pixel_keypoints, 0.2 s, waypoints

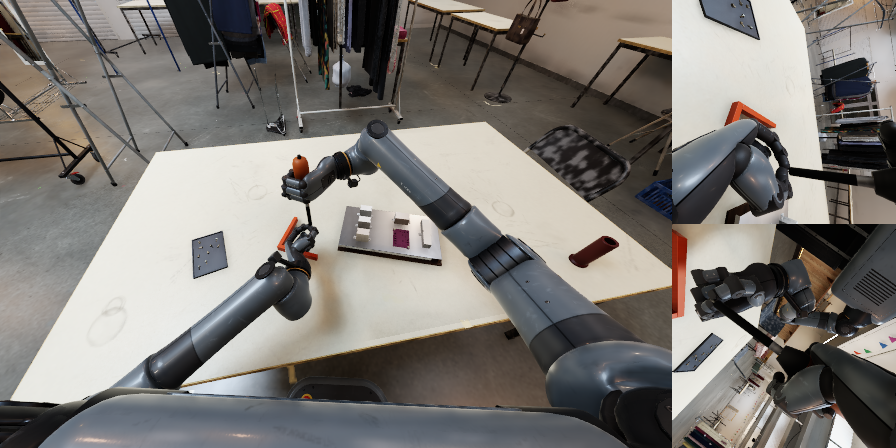R -133 -94 534, -96 -13 24, -25 79 -56, 0, tips 38 57 106, 24 37 71, 6 36 70, -12 32 65. L -68 6 635, 53 -73 43, 63 0 -78, 0, tips 17 -40 107, 24 -50 109, 6 -44 65, -13 -42 58. Base. Camera 602, 0 -64 -77

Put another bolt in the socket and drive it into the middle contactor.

R491441513442441479440450478t499503498i501510486m501511488r500511488 L442544509476503498473502500t501498500i500503498m500500500r500501501 B500500501
